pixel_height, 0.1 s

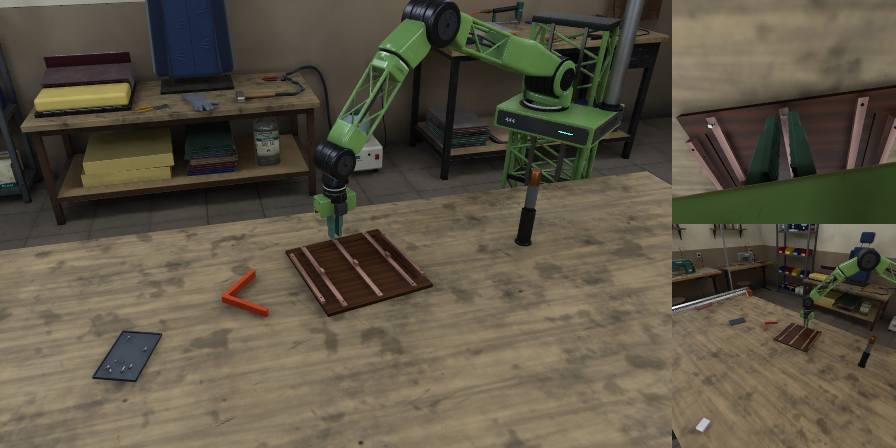R -9 848 1390, 0 100 -1, 87 1 50, 13. Base. Camera 874, 0 50 87, 100 1 0

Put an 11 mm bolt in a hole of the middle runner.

R334236025501460501500 B500500500
